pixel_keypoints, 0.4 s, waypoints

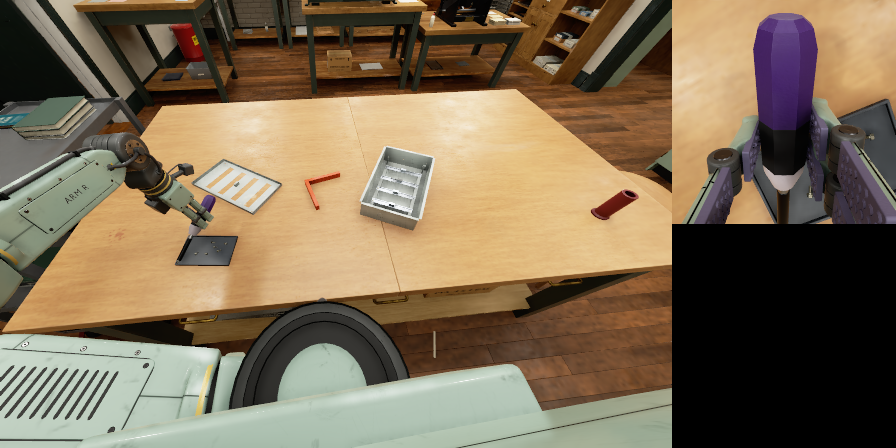R -388 -18 634, 7 46 88, 91 33 -24, 30. Base. Head -8 54. Camera 1328, 0 -59 -81

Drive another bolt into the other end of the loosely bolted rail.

R331454498359490492365493504 B500500500
